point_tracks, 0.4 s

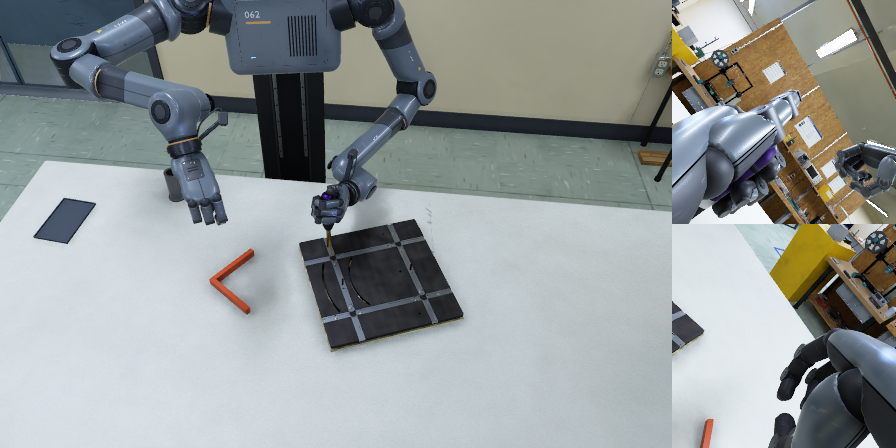R -245 -14 1132, 1 69 73, 38 67 -64, 3, tips 17 32 107, 25 60 109, 6 44 75, -13 40 67. L -72 -49 1287, -92 6 -39, -37 -52 77, 0, tips 70 -93 79, 25 -46 84, 6 -35 72, -13 -37 72. Base. Camera 1087, 0 -69 -73
0: (201.6, 170.6, 1.045)
1: (210.8, 212.1, 1.139)
2: (213.6, 219.7, 1.125)
3: (0.017, 0.032, 0.107)
4: (0.025, 0.060, 0.109)
5: (0.006, 0.044, 0.075)
6: (-0.013, 0.040, 0.067)
10: (351.0, 198.9, 1.334)
11: (301.7, 199.3, 1.294)
12: (304.5, 203.6, 1.279)
13: (0.070, -0.093, 0.079)
14: (0.025, -0.046, 0.084)
15: (0.006, -0.035, 0.072)
16: (-0.013, -0.037, 0.072)
base: (0.000, 0.000, 0.000)

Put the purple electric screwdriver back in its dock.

0: (201.8, 171.0, 1.045)
1: (211.0, 212.5, 1.139)
2: (213.8, 220.1, 1.125)
5: (0.006, 0.044, 0.074)
10: (351.6, 200.4, 1.339)
11: (302.6, 201.1, 1.299)
12: (305.5, 205.5, 1.284)
13: (0.067, -0.095, 0.079)
14: (0.025, -0.045, 0.081)
15: (0.006, -0.036, 0.068)
16: (-0.013, -0.037, 0.068)
